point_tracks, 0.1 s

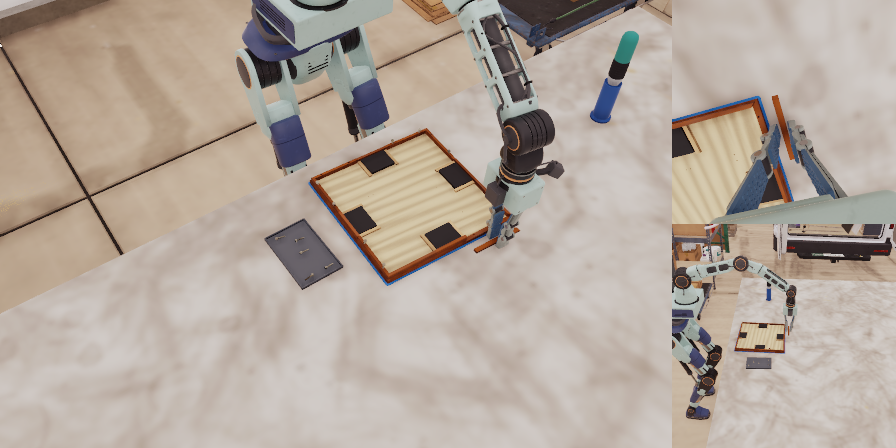R 328 21 1366, 1 63 78, 51 67 -55, 17. Base. Camera 1099, -1 -63 -78
0: (509.1, 193.8, 1.272)
1: (492.1, 227.2, 1.376)
2: (503.7, 239.4, 1.356)
base: (0.000, 0.000, 0.000)

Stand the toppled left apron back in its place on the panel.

0: (509.0, 194.2, 1.273)
1: (494.6, 230.1, 1.372)
2: (501.0, 237.0, 1.361)
